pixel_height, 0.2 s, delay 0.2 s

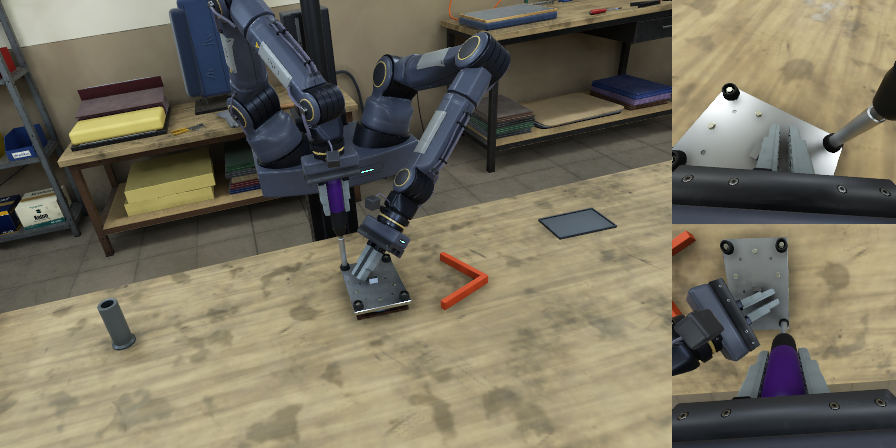R -60 500 937, 1 100 -1, -97 0 -23, 32. L -24 644 888, -60 69 -40, -55 0 83, 9. Base. Camera 688, -6 50 86, 99 12 0

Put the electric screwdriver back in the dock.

R335203194501500500468 L359272044500500500501 B500500500
